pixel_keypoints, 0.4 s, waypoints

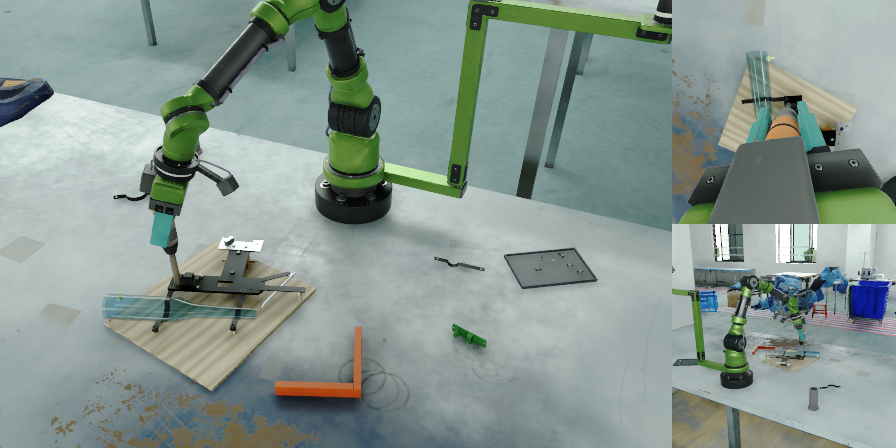R -290 11 1040, -31 77 56, -3 -60 80, 35. Camera 787, 0 -80 -60

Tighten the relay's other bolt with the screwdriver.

R340424503325524507330499499
